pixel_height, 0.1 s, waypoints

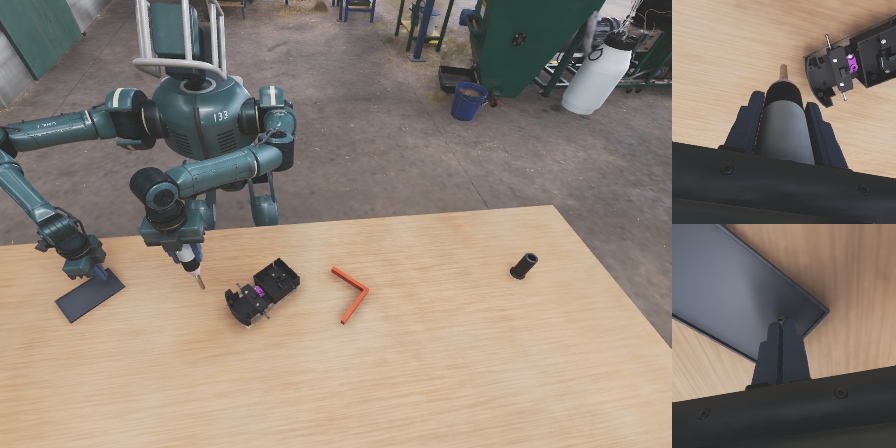R -624 832 489, 0 100 0, -19 0 98, 2. L -298 616 419, 0 100 0, 99 0 14, 37. Base. Camera 863, 5 75 65, 100 -6 0

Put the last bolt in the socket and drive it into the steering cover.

R100275030500452500499 L187255248500500500463 B500501500
